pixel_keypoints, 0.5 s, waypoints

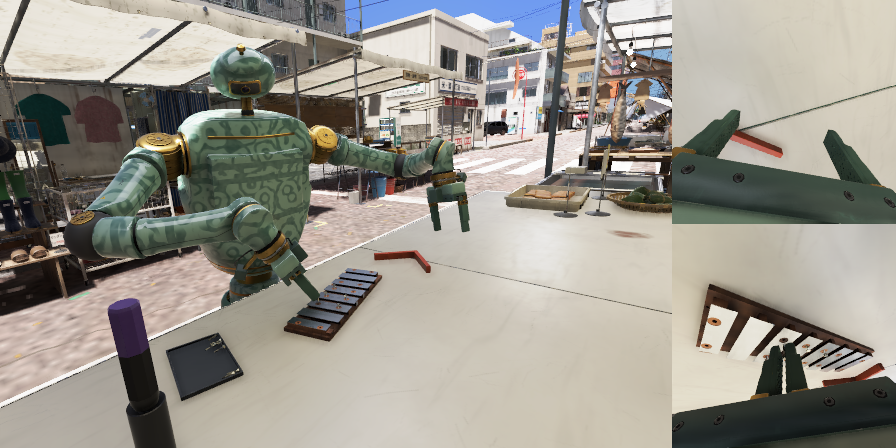R -51 148 742, 56 74 37, -32 -22 92, 6. L 323 8 975, 17 98 8, 38 1 -93, 105. Base. Camera 374, -5 -97 -25

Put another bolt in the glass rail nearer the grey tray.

R441546504476607508474601500 L607440500 B500500500
